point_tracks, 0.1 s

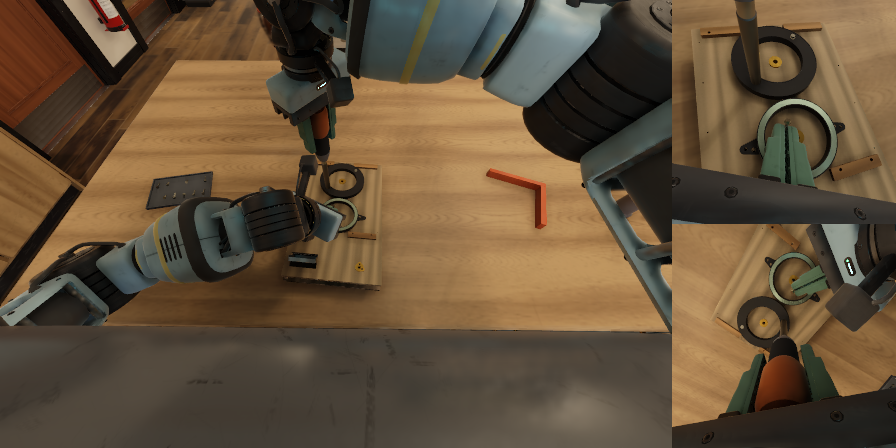R -28 -152 416, 6 44 89, -73 63 -26, 36. L -12 -26 508, 34 -11 93, 86 43 -26, 2. Base. Camera 471, 0 -51 -86
0: (307.4, 66.6, 0.309)
1: (330.6, 128.5, 0.423)
2: (306.8, 145.8, 0.409)
10: (303.6, 215.0, 0.396)
11: (333.8, 213.0, 0.505)
12: (325.1, 208.8, 0.511)
base: (0.000, 0.000, 0.000)

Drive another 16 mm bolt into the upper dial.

0: (307.4, 67.1, 0.311)
1: (328.4, 130.4, 0.424)
2: (308.5, 144.6, 0.411)
10: (304.3, 217.6, 0.408)
11: (332.1, 216.4, 0.519)
12: (324.4, 212.6, 0.524)
